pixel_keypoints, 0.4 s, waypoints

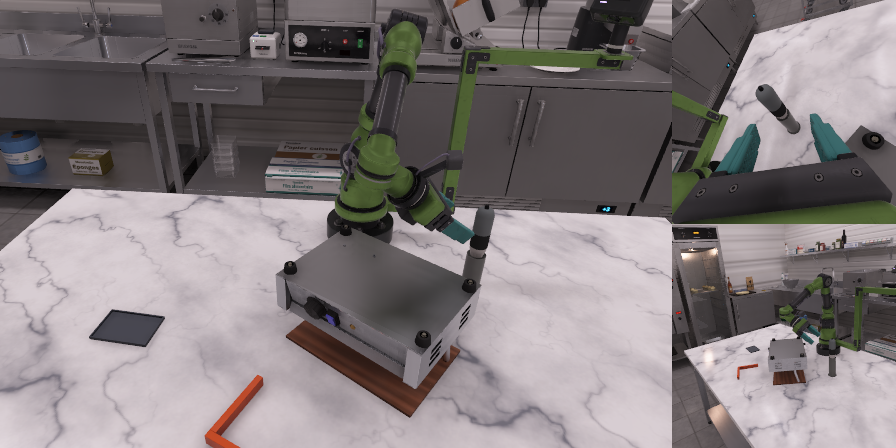R 214 -7 847, 70 37 62, 26 67 -69, 70. Camera 666, 2 -85 -53

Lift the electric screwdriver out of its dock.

R586487568611495562640530560
